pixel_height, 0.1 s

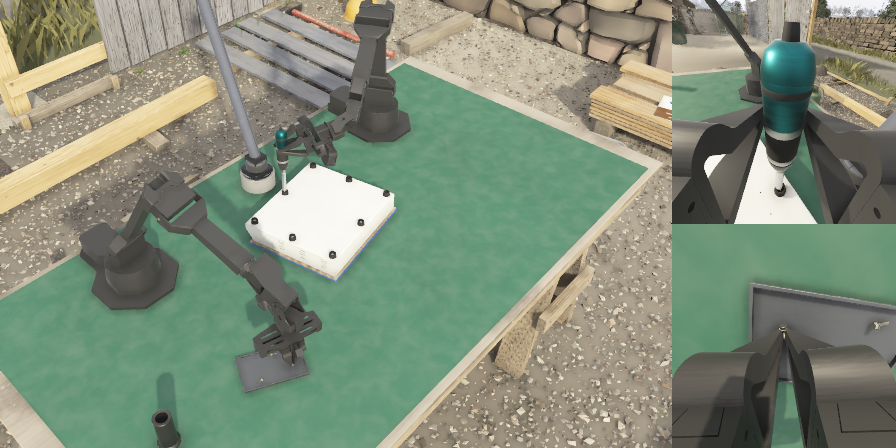R -115 1256 925, 0 100 0, -85 0 -52, 2. L -158 1057 1451, -91 21 -36, -36 2 93, 31. Camera 1271, -1 67 74, 100 1 0

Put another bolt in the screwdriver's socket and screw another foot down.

R290359015500500500498 L279147213500500500496
